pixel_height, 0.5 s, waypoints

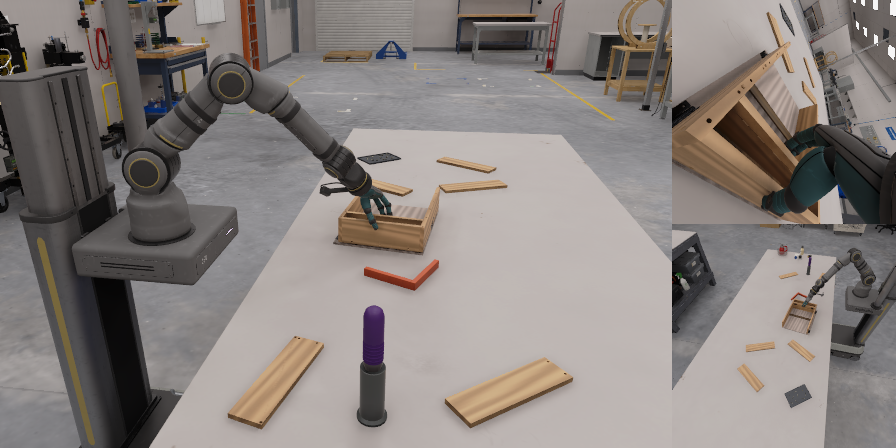R 108 540 1263, 29 94 -19, 56 -1 83, 49, tips 7 9 104, 18 68 105, 4 72 105. Base. Camera 607, 0 40 92, 100 1 0

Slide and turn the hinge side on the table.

R360218067500543501486t515527495i499487498m498487498
